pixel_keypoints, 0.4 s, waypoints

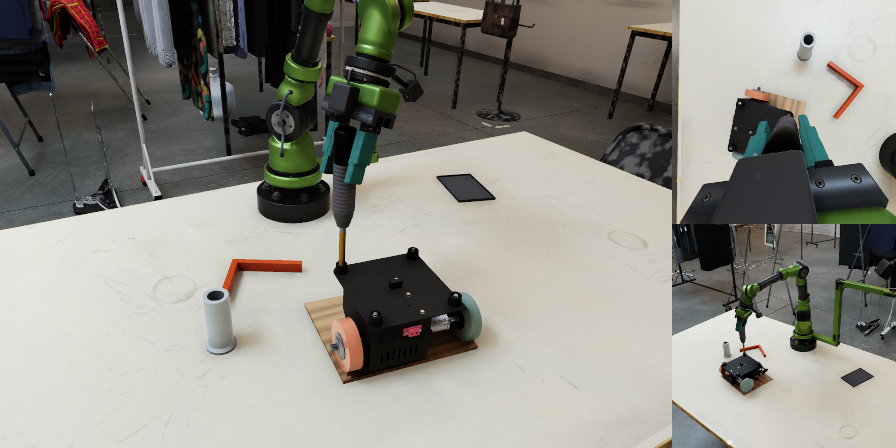R 9 -76 731, -26 94 24, -70 -35 62, 38. Camera 557, 2 -87 -49

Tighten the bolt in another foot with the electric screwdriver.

R529282493518417498494402490
